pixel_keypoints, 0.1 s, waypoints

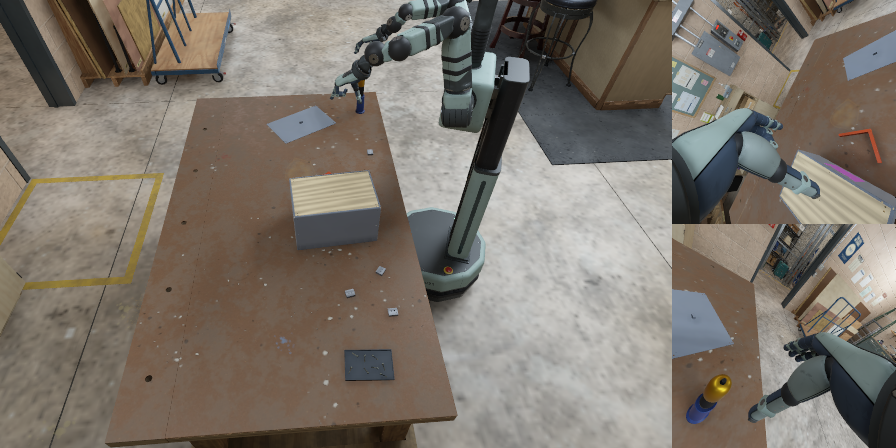R 138 -814 2027, -21 73 66, -84 -48 26, 81, tips 13 -10 103, 18 89 104, 3 89 105, -11 90 102. L 32 -423 1418, 0 67 74, 96 21 -19, 60, tips 13 11 103, 13 -87 104, 5 -37 63, -9 -33 56. Base. Camera 1251, 0 -67 -75

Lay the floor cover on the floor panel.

R534210499536254499519242499t500500500 L509263499522316499496311500t500500500i501498500m500500500r500500501 B503486484
